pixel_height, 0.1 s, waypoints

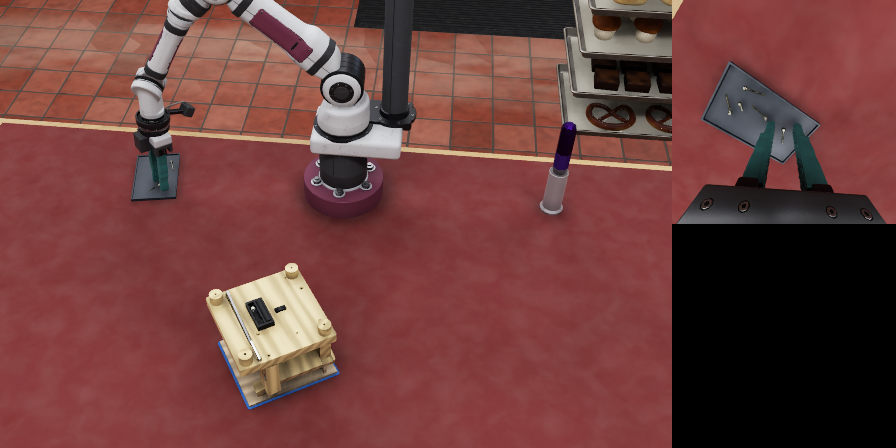R -395 1205 1370, -6 100 -4, 57 0 -82, 26. Camera 1224, -1 70 71, 100 1 0

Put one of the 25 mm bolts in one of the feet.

R159180017501500499494
